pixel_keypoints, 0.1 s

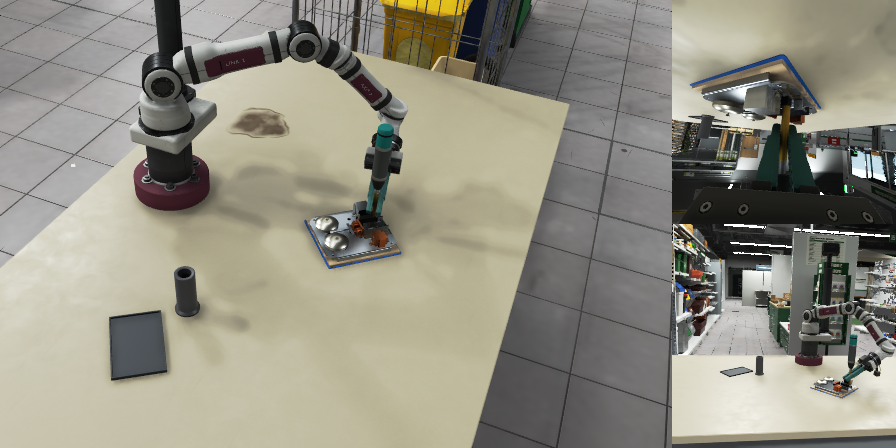R 84 -34 1609, -19 92 -33, 98 17 -9, 9. Camera 1820, 7 -76 -64

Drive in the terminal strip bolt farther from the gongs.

R548403499531474500541477500
